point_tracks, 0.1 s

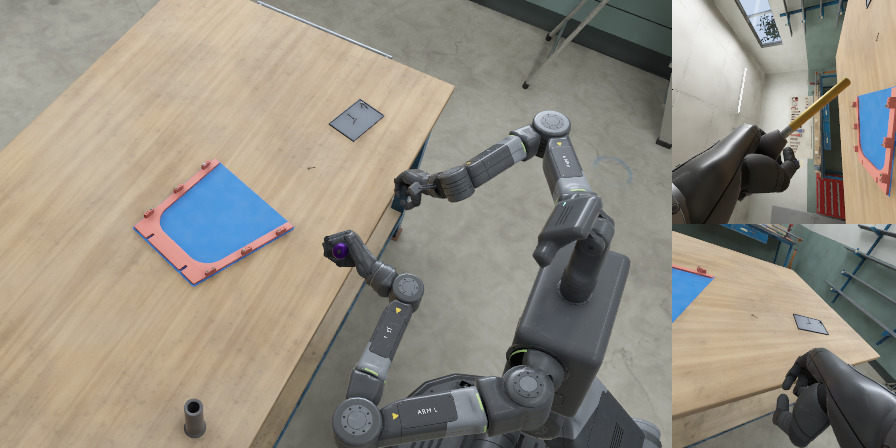R 169 -59 2008, -35 60 72, -38 -79 48, 0, tips 18 36 106, 18 58 107, 7 44 74, -10 40 66, -21 39 59. L -40 59 1677, -96 7 26, 4 99 -12, 0, tips 35 -61 104, 20 -35 71, 6 -34 71, -9 -30 68, -21 -29 66. Base. Camera 1631, 12 -58 -80
0: (418.6, 170.9, 1.922)
1: (400.8, 203.5, 2.003)
2: (397.6, 197.6, 2.013)
3: (0.018, 0.036, 0.106)
4: (0.018, 0.058, 0.107)
5: (0.007, 0.044, 0.074)
6: (-0.010, 0.040, 0.066)
7: (-0.021, 0.039, 0.059)
10: (369.8, 246.4, 1.646)
11: (316.8, 254.3, 1.675)
12: (316.4, 245.2, 1.678)
13: (0.035, -0.061, 0.104)
14: (0.020, -0.035, 0.071)
15: (0.006, -0.034, 0.071)
16: (-0.009, -0.030, 0.068)
17: (-0.021, -0.029, 0.066)
base: (0.000, 0.000, 0.000)

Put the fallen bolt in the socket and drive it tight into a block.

0: (417.8, 170.6, 1.924)
1: (400.3, 203.3, 2.005)
2: (397.0, 197.4, 2.015)
5: (0.006, 0.044, 0.074)
7: (-0.021, 0.039, 0.060)
10: (369.0, 245.7, 1.647)
11: (316.1, 253.7, 1.677)
12: (315.7, 244.7, 1.679)
13: (0.034, -0.064, 0.103)
14: (0.020, -0.045, 0.059)
15: (0.005, -0.042, 0.054)
16: (-0.010, -0.040, 0.050)
17: (-0.022, -0.039, 0.045)
base: (0.040, -0.006, 0.000)
